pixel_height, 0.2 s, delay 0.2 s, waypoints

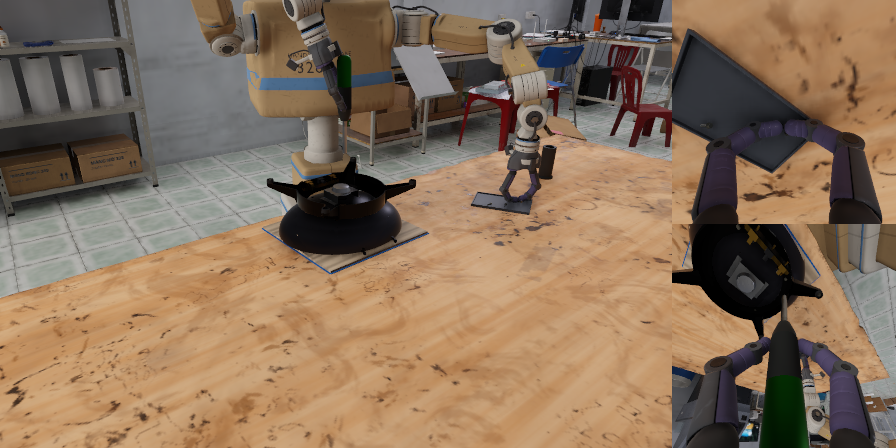R 16 257 1184, 38 92 -5, 14 0 99, 27, tips 0 -22 146, 0 22 146. L 489 541 1255, 0 100 0, 96 0 29, 2, tips 0 9 130, 0 -9 131. Base. Camera 542, 0 43 90, 100 0 0

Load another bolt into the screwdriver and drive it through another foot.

R342102286500500500485t500528487i500461479 L517202000499501501498t500495497i500510496 B500500499
